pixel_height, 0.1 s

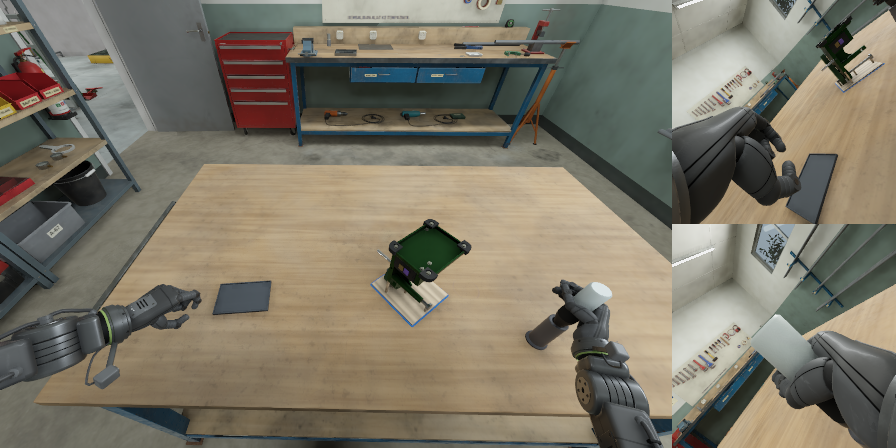R 488 491 316, -34 -3 94, 94 -6 34, 0, tips 15 43 99, 18 45 105, 4 34 100, -10 40 103, -24 55 92. L -298 510 269, 28 90 32, -58 43 -69, 6, tips 15 -26 91, 15 -52 91, 6 -36 62, -9 -33 55, -18 -33 50. Base. Camera 671, 0 69 72, 100 0 0

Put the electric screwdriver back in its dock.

R561286179499500500500t509527480i498471482m500500499r500499500l500500500 L192311162t500500500i500499500m500500500r500500500l500500499 B500500500
